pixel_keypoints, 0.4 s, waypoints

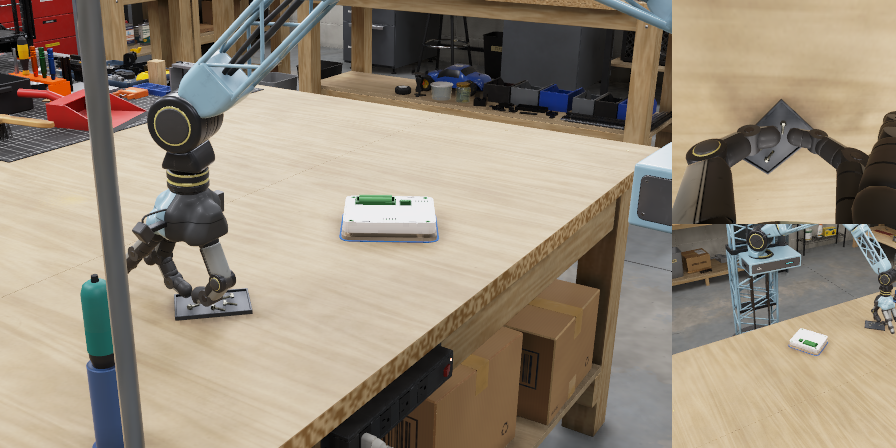R -215 108 1321, -4 91 40, -79 -27 55, 7, tips 0 -17 158, 30 125 157, 0 14 160, -30 125 157. Camera 602, -1 -93 -36

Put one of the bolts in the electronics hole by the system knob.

R351514501360627501348618501t500500500i500500500m500500500r500499500
